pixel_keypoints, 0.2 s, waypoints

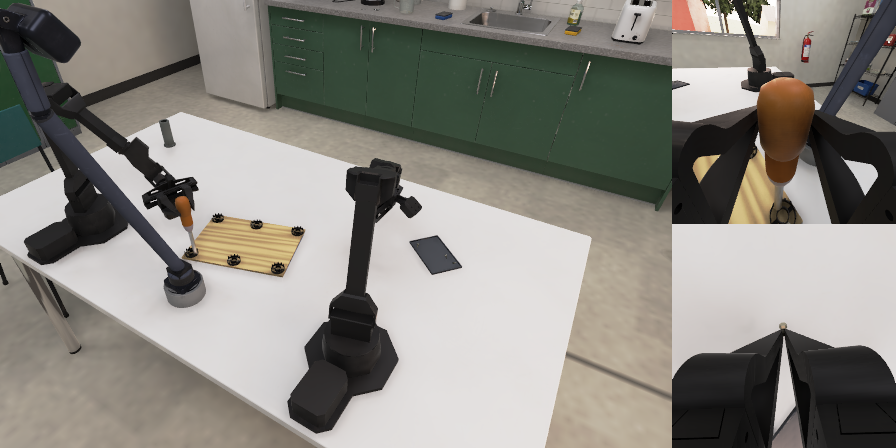R 125 -12 1338, -12 67 74, 61 -54 59, 2. L -404 -35 1181, 63 58 -52, -77 39 -50, 36. Camera 1633, 0 -79 -62

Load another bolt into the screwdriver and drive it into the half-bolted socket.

R535448508525490510528487506 L331443500341484502359474498
